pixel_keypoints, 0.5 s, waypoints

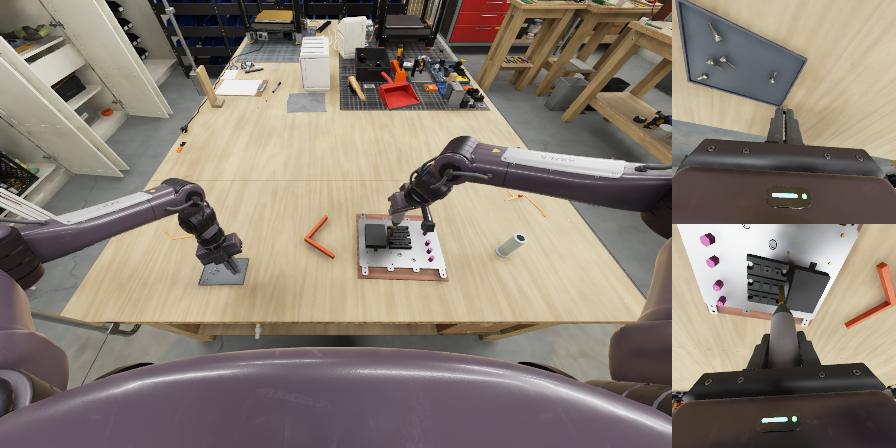R 194 -43 696, -10 23 97, -97 21 -15, 36. L -316 143 706, 19 75 63, 94 -33 12, 3. Base. Head 0 55. Camera 723, 0 -57 -82

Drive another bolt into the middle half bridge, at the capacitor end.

R578459506563478501558480509 L393518502414555505411555512 B500500500
